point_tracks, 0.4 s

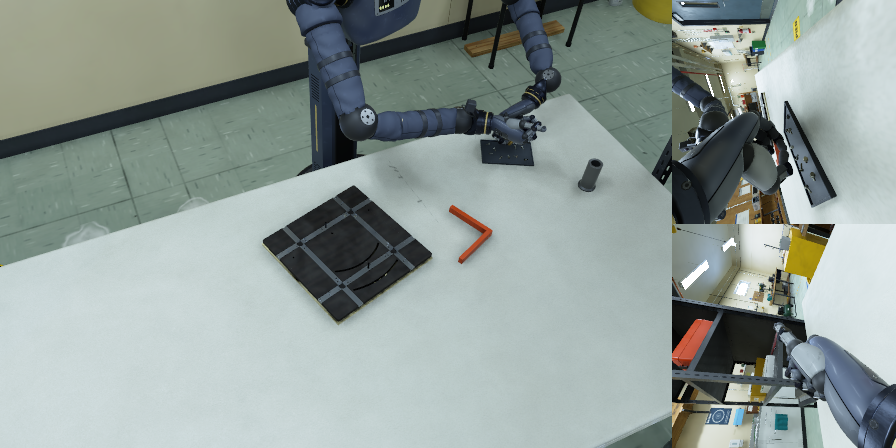R 542 -283 1728, 88 -46 -7, 42 85 -31, 0, tips 66 95 80, 22 35 68, 5 30 60, -11 27 56, -28 41 72. L 500 -226 1940, -5 100 -6, 100 4 -4, 0, tips 18 -39 106, 19 -52 107, 7 -44 68, -10 -42 60, -21 -40 55. Base. Camera 1369, 0 -64 -77
0: (502.8, 135.6, 1.737)
1: (542.5, 110.6, 1.731)
2: (546.6, 116.8, 1.725)
3: (0.066, 0.095, 0.080)
4: (0.022, 0.035, 0.068)
5: (0.005, 0.030, 0.060)
6: (-0.011, 0.027, 0.056)
7: (-0.028, 0.041, 0.072)
10: (508.8, 104.3, 1.947)
11: (510.9, 145.2, 1.939)
12: (504.0, 144.9, 1.940)
13: (0.018, -0.039, 0.106)
14: (0.019, -0.052, 0.107)
15: (0.007, -0.044, 0.068)
16: (-0.010, -0.042, 0.060)
17: (-0.021, -0.040, 0.055)
base: (0.000, 0.000, 0.000)

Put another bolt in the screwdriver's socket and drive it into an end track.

0: (503.4, 138.2, 1.767)
1: (542.9, 113.8, 1.760)
2: (546.7, 120.1, 1.755)
3: (0.064, 0.096, 0.080)
4: (0.022, 0.035, 0.064)
5: (0.005, 0.032, 0.059)
6: (-0.011, 0.029, 0.053)
7: (-0.028, 0.041, 0.071)
10: (505.3, 106.0, 1.963)
11: (510.2, 145.4, 1.943)
12: (503.3, 145.4, 1.943)
13: (0.018, -0.041, 0.105)
14: (0.019, -0.051, 0.106)
15: (0.007, -0.044, 0.067)
